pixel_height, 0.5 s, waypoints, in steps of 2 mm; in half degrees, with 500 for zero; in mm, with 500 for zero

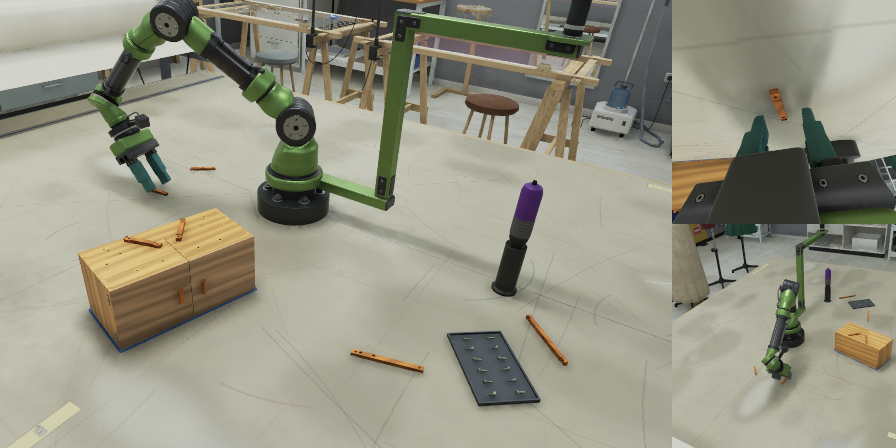R -397 561 1107, 52 82 -24, 41 0 91, 42. Camera 1348, 3 51 86, 100 -6 0

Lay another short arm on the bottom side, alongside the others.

R156185388500500500485
